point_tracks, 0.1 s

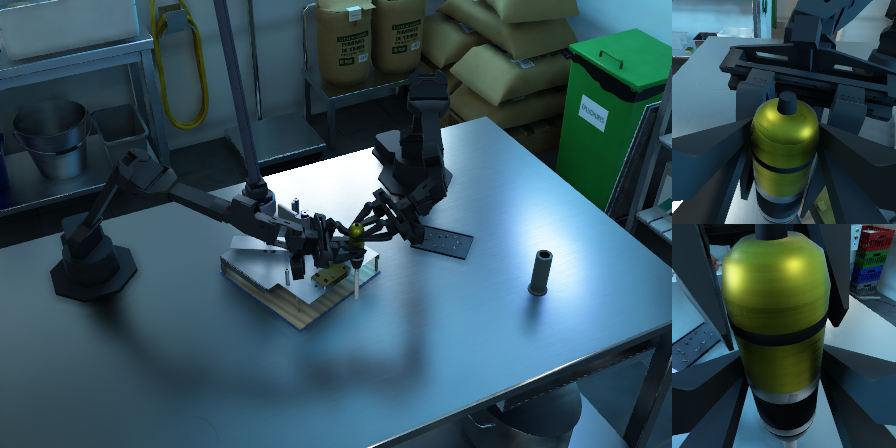R 53 51 1700, 94 18 30, 13 62 -78, 34. L 47 21 1675, -87 50 -4, -37 -58 73, 35. Camera 1308, -1 -78 -63
0: (307.5, 236.3, 1.664)
1: (356.7, 238.0, 1.721)
2: (360.4, 253.6, 1.679)
10: (403.3, 205.4, 1.680)
11: (351.4, 225.2, 1.695)
12: (361.0, 239.8, 1.655)

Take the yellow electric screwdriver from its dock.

0: (307.5, 236.3, 1.664)
1: (356.9, 238.8, 1.719)
2: (360.2, 252.9, 1.681)
10: (403.3, 205.4, 1.680)
11: (349.2, 221.8, 1.705)
12: (363.5, 243.5, 1.645)
